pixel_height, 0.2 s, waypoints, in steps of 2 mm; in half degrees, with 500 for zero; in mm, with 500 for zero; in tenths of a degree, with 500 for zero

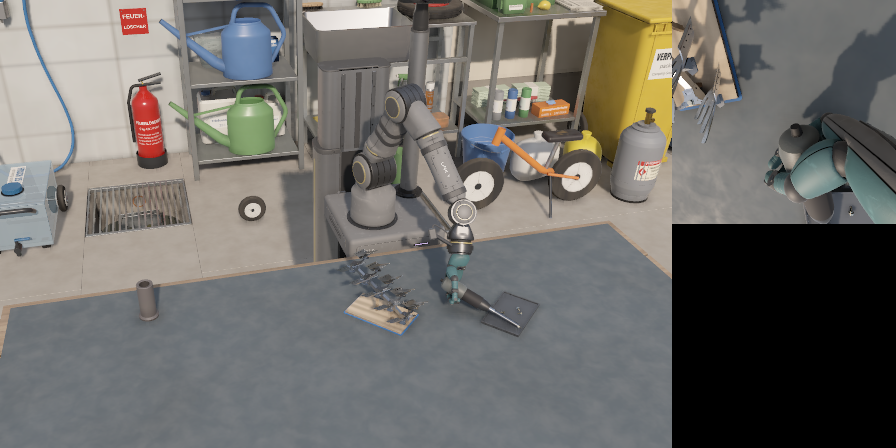R 300 1034 1363, -3 33 -94, -4 94 33, 0, tips 13 30 103, 18 44 104, 4 39 102. Base. Camera 1843, 1 52 86, 100 -1 0

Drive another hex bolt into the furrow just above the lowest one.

R454299405500500500500t501505499i499495498m499498500 B500500500
